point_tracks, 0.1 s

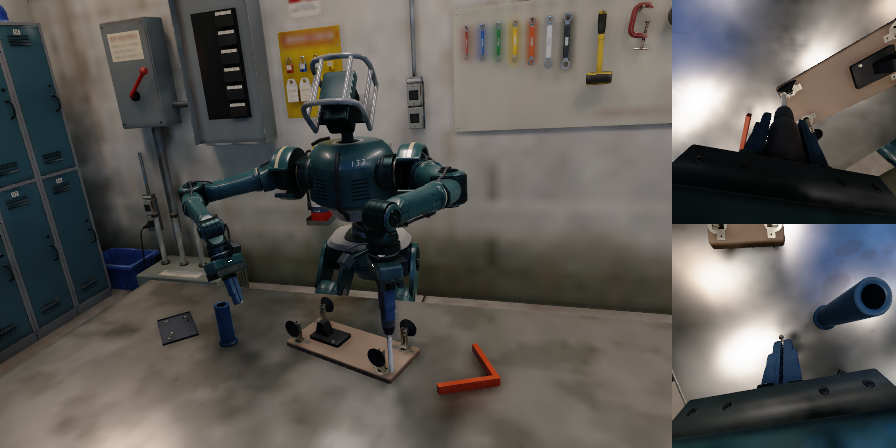R -272 209 1352, 36 93 -3, -52 17 -83, 2. L 108 181 1027, 9 95 31, -17 -29 94, 36. Base. Camera 677, -10 -94 -32
0: (221.5, 257.9, 1.356)
1: (239.5, 297.2, 1.362)
2: (234.0, 299.6, 1.343)
10: (382.8, 256.3, 0.990)
11: (382.7, 303.2, 1.054)
12: (389.8, 315.4, 1.001)
base: (0.000, 0.000, 0.000)

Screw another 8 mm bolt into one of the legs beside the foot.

0: (236.6, 254.7, 1.368)
1: (256.9, 292.6, 1.360)
2: (251.1, 295.0, 1.346)
10: (383.1, 258.8, 0.991)
11: (385.0, 309.2, 1.038)
12: (387.5, 313.6, 1.019)
